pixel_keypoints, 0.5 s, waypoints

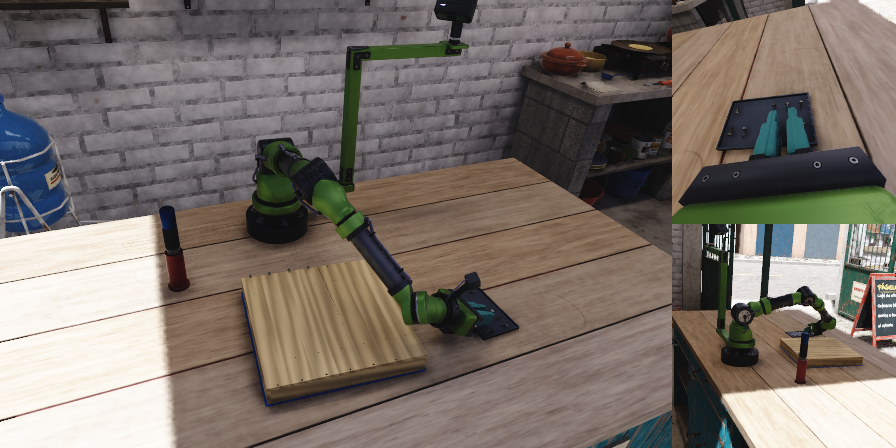R 316 195 1045, 76 17 62, 48 50 -72, 14. Camera 751, 5 -84 -55

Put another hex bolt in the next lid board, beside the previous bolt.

R609635506638633505649648505
